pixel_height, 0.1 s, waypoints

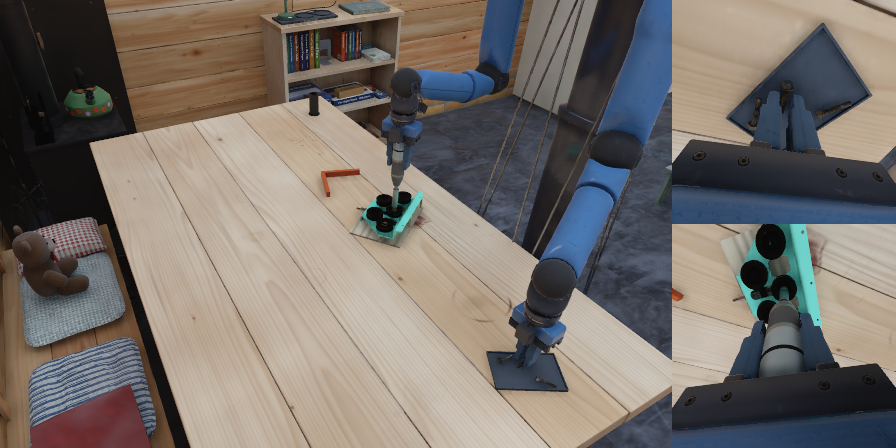R 177 686 1212, 0 100 0, 86 0 -51, 36. L 409 862 692, 0 100 0, 56 0 -83, 13. Base. Camera 891, 0 60 80, 100 -1 0

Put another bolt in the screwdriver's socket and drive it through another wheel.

R398156221500500500464 L525357024500501500500 B500501500
